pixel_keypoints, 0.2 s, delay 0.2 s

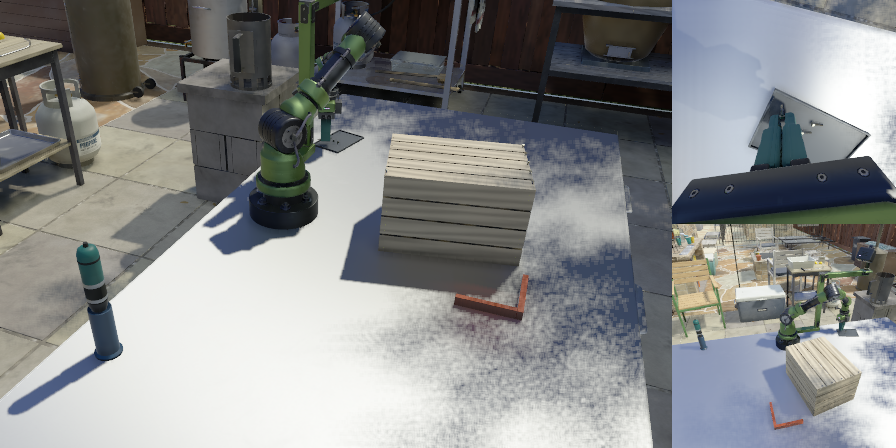R -32 -268 1832, -3 86 52, -3 -52 86, 6. Camera 745, 3 -86 -51

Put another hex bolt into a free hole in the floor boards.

R496303489494362492495359488
